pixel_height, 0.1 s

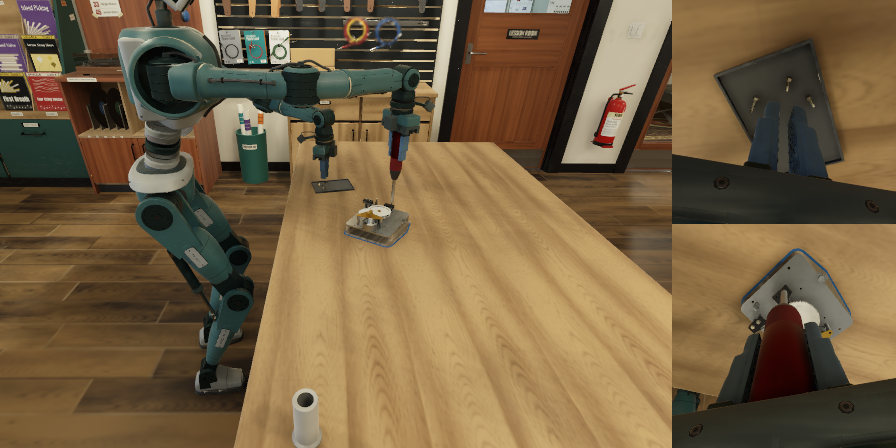R 181 378 1067, -1 100 0, 51 1 -86, 36. L -37 555 1331, 0 100 0, 34 0 94, 10. Base. Camera 605, 1 50 87, 100 -1 0

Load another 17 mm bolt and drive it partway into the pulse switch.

R396153225500500500465 L323173050500500500501 B500500500
